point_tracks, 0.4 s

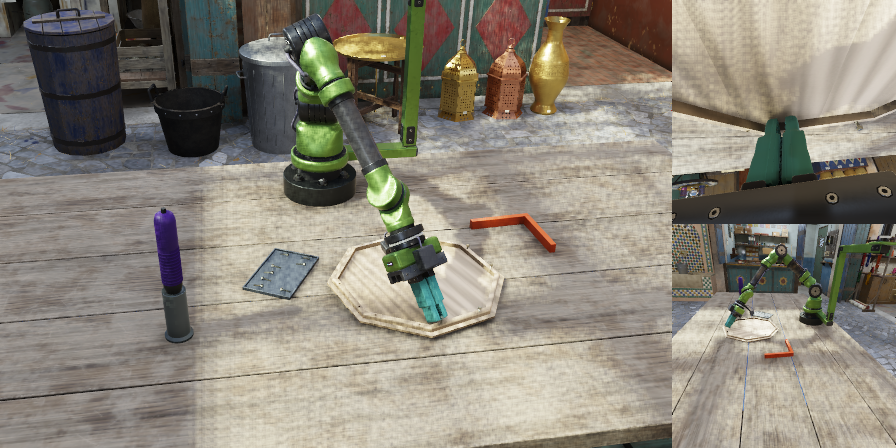R 169 152 1216, 37 93 -1, 82 -32 48, 6. Camera 1527, 1 -87 -50
0: (408.4, 246.6, 1.218)
1: (428.6, 315.0, 1.210)
2: (440.1, 309.2, 1.222)

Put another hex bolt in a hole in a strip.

0: (408.4, 246.6, 1.218)
1: (425.3, 316.7, 1.206)
2: (443.4, 307.6, 1.226)
